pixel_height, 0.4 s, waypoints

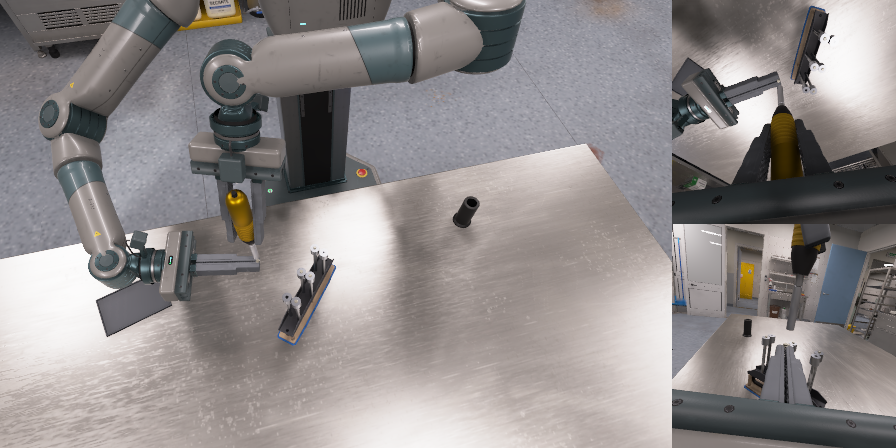R -141 741 334, 99 9 8, 8 0 -100, 2. L -132 595 322, -3 91 -41, 100 0 -9, 33. Camera 922, 2 87 50, 100 -3 0

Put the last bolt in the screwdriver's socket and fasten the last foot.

R253263181500500500498 L245233321500500500467
